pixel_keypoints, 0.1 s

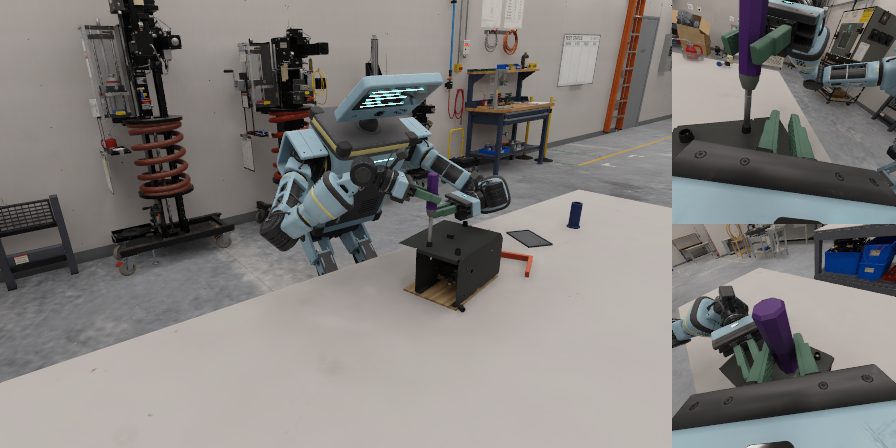R 267 -72 1114, 94 33 8, -4 35 -94, 27. L 285 -32 1204, -93 27 -24, -33 -32 89, 14. Base. Camera 624, -4 -94 -35

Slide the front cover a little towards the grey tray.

R556435500597456488598460511 L631466500593479500599485500 B500500500
